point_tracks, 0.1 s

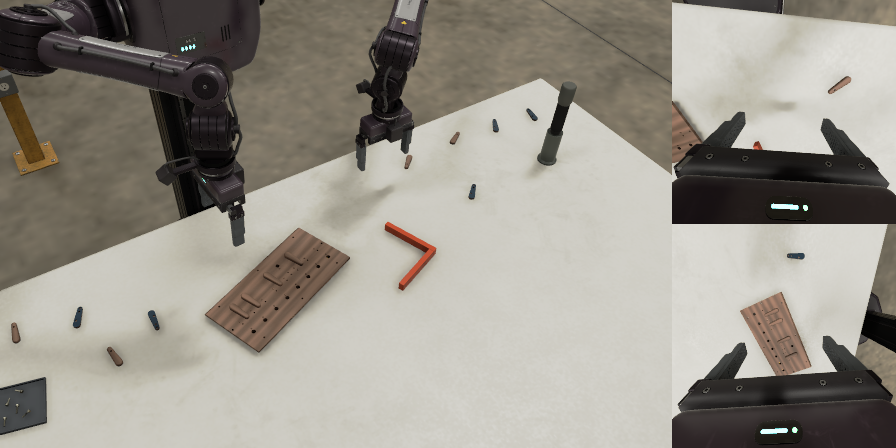R -209 -9 1229, -4 69 72, -57 -60 56, 110. L 111 -159 1560, -1 68 73, 86 -37 35, 110. Base. Camera 1148, 0 -68 -74
0: (215.3, 168.7, 1.142)
1: (238.7, 239.7, 1.192)
2: (205.0, 197.2, 1.265)
10: (385.6, 114.0, 1.472)
11: (405.4, 146.0, 1.583)
12: (358.7, 164.5, 1.538)
base: (0.000, 0.000, 0.000)

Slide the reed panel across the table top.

0: (224.7, 177.6, 1.160)
1: (256.5, 241.5, 1.221)
2: (205.1, 210.0, 1.273)
10: (385.5, 114.1, 1.473)
11: (405.4, 146.0, 1.583)
12: (358.7, 164.6, 1.538)
